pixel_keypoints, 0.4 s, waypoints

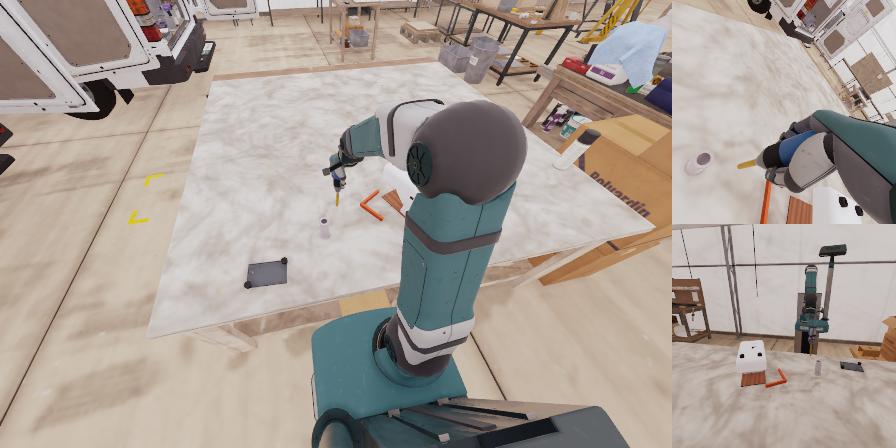R 15 -147 771, 11 61 79, -36 -71 60, 25, tips 16 26 124, 24 70 125, 6 63 125. Base. Camera 800, 0 -59 -80

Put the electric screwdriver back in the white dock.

R480417508488462515484454502t502529490i497479494m500495498 B500500500
